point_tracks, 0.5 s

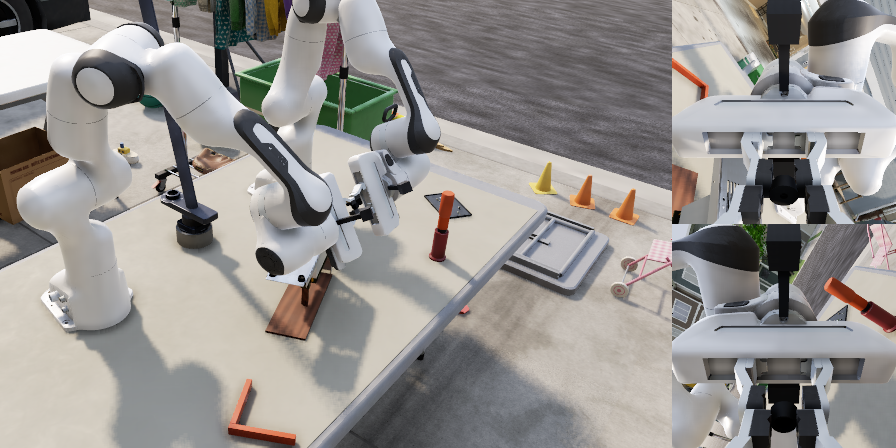R 36 -36 1442, 59 -39 70, 35 91 22, 14. L 50 -46 1459, -59 40 -70, -35 -91 -22, 25. Camera 1012, 6 -85 -53
0: (318.7, 228.1, 1.358)
1: (348.4, 199.9, 1.438)
2: (353.7, 213.9, 1.446)
10: (384.9, 184.5, 1.544)
11: (353.4, 194.1, 1.455)
12: (360.1, 211.9, 1.464)

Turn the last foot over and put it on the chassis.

0: (311.1, 227.4, 1.344)
1: (342.3, 205.9, 1.432)
2: (345.0, 214.5, 1.435)
10: (390.6, 179.5, 1.573)
11: (358.0, 183.6, 1.480)
12: (370.3, 213.1, 1.497)
